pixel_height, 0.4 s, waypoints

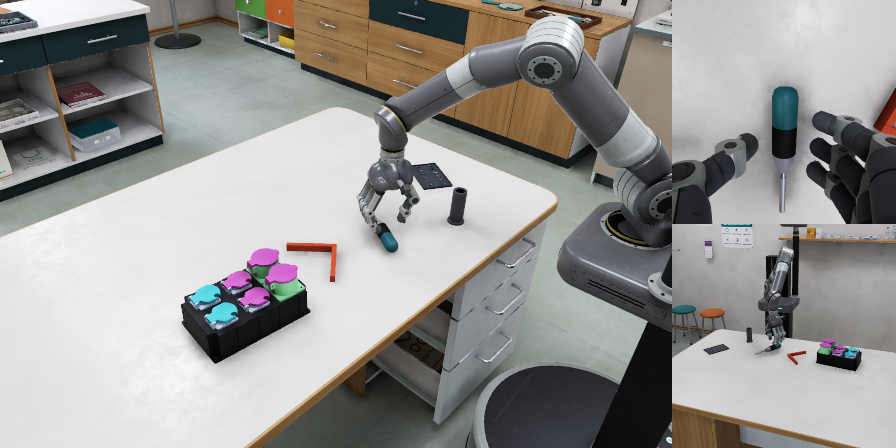R 143 834 1232, 0 100 0, -97 0 -26, 55, tips 0 -40 176, 30 38 179, 0 38 179, -30 37 178. Base. Camera 915, 1 57 82, 100 -1 0

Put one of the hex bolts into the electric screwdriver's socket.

R387216081500500500510t500492503i500513502m500507502r500513502
